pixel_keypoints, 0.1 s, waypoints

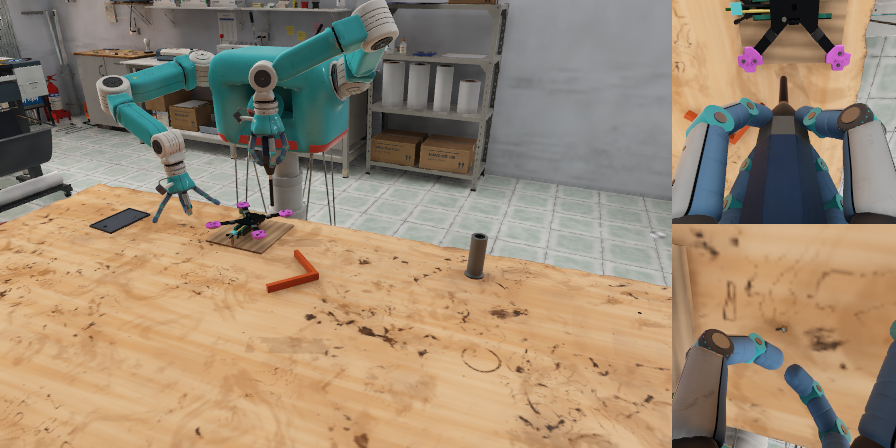R -438 -29 1411, 17 92 35, -48 -23 85, 7, tips 0 -10 111, 96 0 108, 0 10 111, -92 0 113. L -173 -164 1238, 0 90 44, -35 -41 84, 27, tips 0 20 122, 20 0 122, 0 -20 122, -20 0 122. Base. Camera 635, 0 -90 -44

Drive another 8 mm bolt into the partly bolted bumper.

R349434490355493500357490495t500499501i499500501m500500500r498500498 L430336499431402495434407505t500475484i465498474m500536473r535497473 B500500500
